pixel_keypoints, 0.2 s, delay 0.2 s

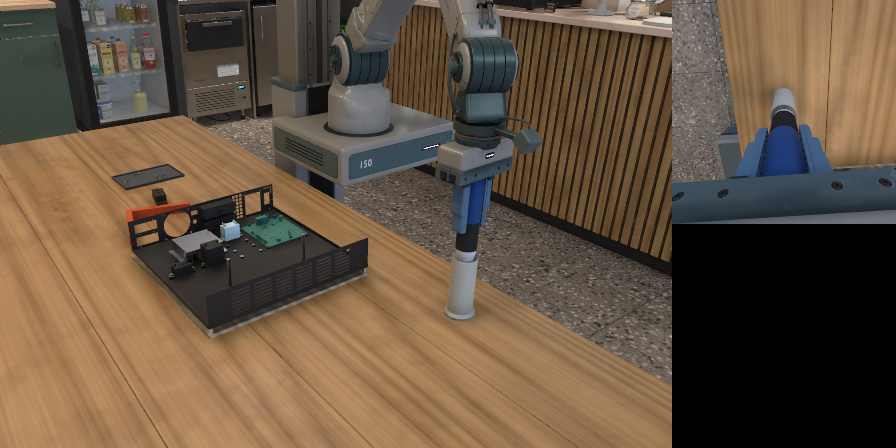R 196 -5 893, 0 91 42, -79 26 -56, 32. Base. Camera 1304, 0 -90 -43

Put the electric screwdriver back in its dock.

R638376500645484506615502496 B500500500
